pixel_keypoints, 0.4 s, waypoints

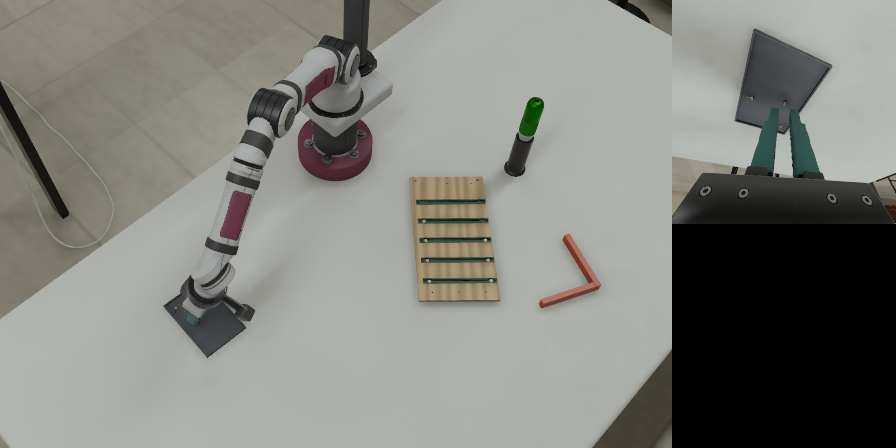R -271 175 1445, -28 39 88, -51 72 -48, 14. Camera 1345, 0 -55 -83

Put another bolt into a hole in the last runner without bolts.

R357608498367627499353636505
